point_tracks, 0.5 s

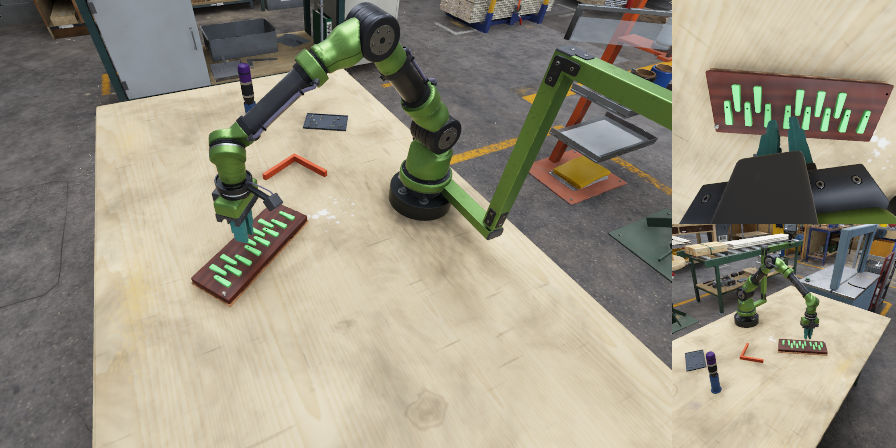R -200 19 791, -5 69 72, 27 -69 67, 15. Camera 1430, 1 -70 -72
0: (234.9, 190.0, 0.705)
1: (239.3, 237.5, 0.780)
2: (246.5, 226.2, 0.803)

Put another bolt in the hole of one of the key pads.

0: (243.4, 153.6, 0.781)
1: (256.6, 200.3, 0.855)
2: (260.0, 191.3, 0.877)
